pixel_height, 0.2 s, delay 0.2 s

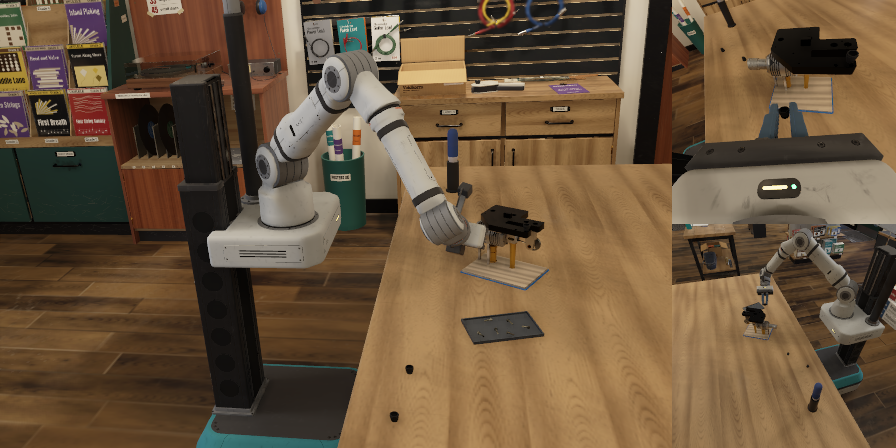R 259 620 1385, 39 52 76, 87 5 -48, 15. Base. Camera 758, -3 38 93, 100 7 0

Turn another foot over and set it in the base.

R490214174537501483485 B500500500
